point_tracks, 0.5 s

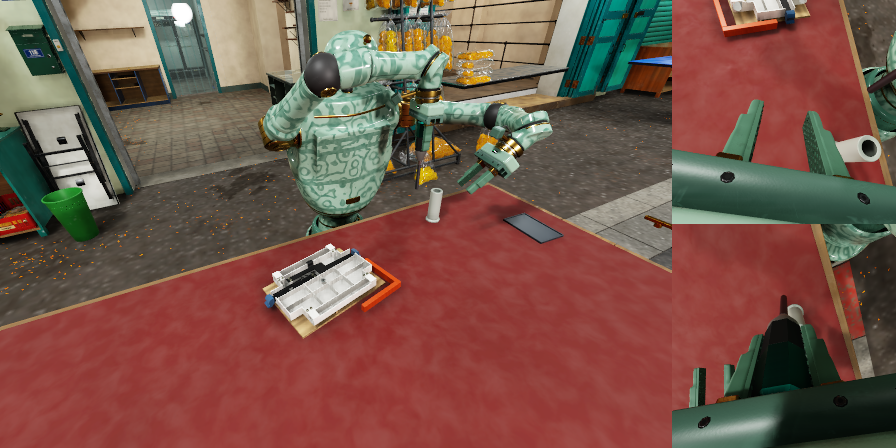R 254 -236 897, 5 83 56, -25 -53 81, 33. L 366 -109 849, -68 67 30, -16 -54 83, 39. Base. Camera 598, -5 -83 -55
0: (425.8, 100.3, 0.830)
1: (425.5, 146.1, 0.875)
2: (416.9, 140.4, 0.918)
10: (502.3, 152.5, 0.813)
11: (460.7, 179.7, 0.873)
12: (471.7, 188.9, 0.824)
base: (0.000, 0.000, 0.000)

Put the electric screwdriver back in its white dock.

0: (425.8, 100.0, 0.829)
1: (422.8, 144.0, 0.888)
2: (419.5, 141.9, 0.904)
10: (502.4, 152.6, 0.812)
11: (460.7, 179.8, 0.873)
12: (471.7, 189.0, 0.824)
base: (0.001, 0.049, 0.000)
